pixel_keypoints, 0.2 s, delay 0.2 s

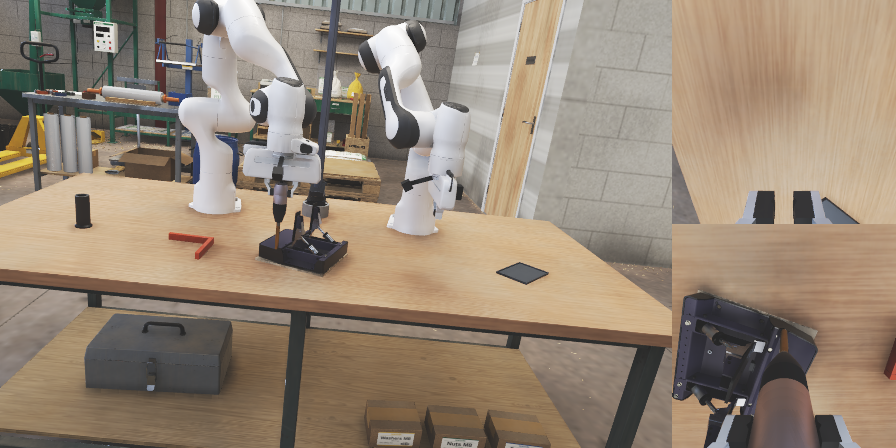R -145 -85 1301, -11 95 29, -99 -11 -1, 36. L 273 -29 1328, -10 95 30, 3 -30 95, 11. Camera 527, 10 -95 -30

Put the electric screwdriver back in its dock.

R448381500453450500436448500 L607417500
